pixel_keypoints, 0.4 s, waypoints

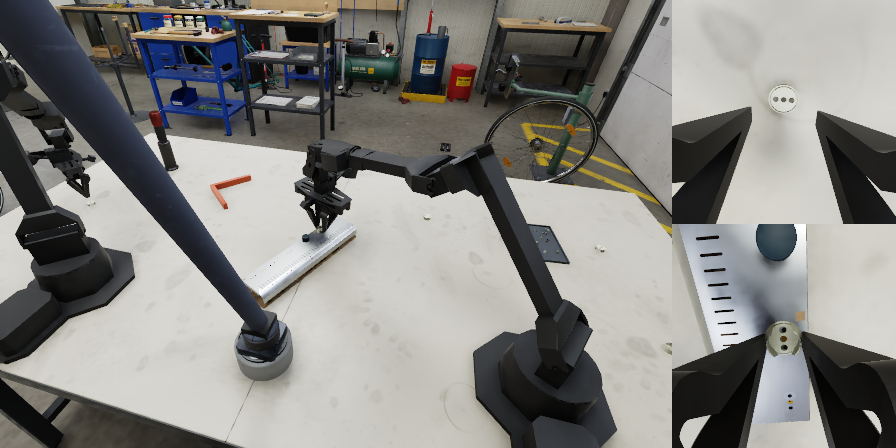R -35 5 851, -1 79 61, -75 -41 52, 22. L -728 -94 983, -2 81 58, 66 45 -61, 40. Camera 571, 1 -80 -60

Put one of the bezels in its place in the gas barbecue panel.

R484438500490504503480495498 L230392500251456500246444500
